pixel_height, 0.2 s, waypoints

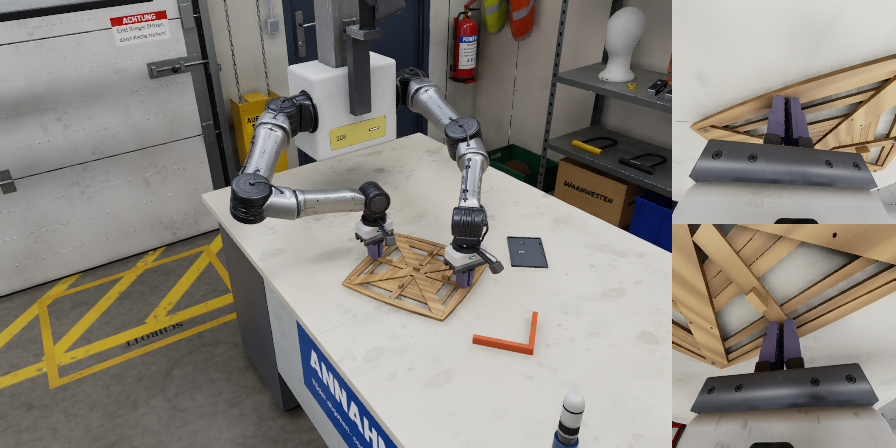R 56 870 1313, 0 100 1, -85 0 -52, 5. L 277 870 1160, 0 100 0, -92 0 -40, 5. Base. Camera 896, -3 51 86, 100 6 0

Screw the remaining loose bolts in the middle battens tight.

R374251026500556500501 L463280025500556500501 B500500500
